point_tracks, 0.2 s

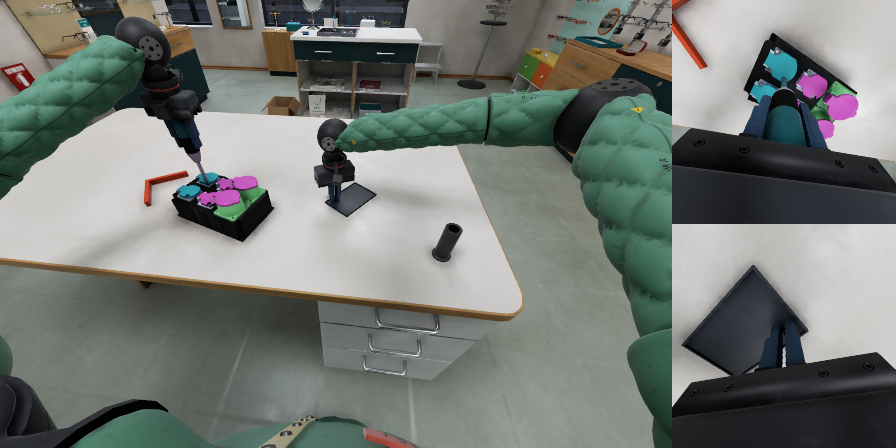R -4 -80 787, 0 70 72, -95 23 -22, 6. L -383 -212 642, -1 69 72, 99 9 -8, 36. Base. Camera 525, 0 -70 -72
0: (333.4, 165.4, 0.701)
1: (337.6, 197.1, 0.790)
2: (329.8, 198.8, 0.784)
10: (165.4, 91.8, 0.555)
11: (198.1, 142.1, 0.640)
12: (177.9, 140.7, 0.644)
base: (0.000, 0.000, 0.000)

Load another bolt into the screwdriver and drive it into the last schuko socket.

0: (335.4, 165.8, 0.701)
1: (339.2, 197.5, 0.789)
2: (331.8, 199.1, 0.784)
10: (166.8, 94.1, 0.559)
11: (197.8, 143.8, 0.644)
12: (180.1, 142.5, 0.648)
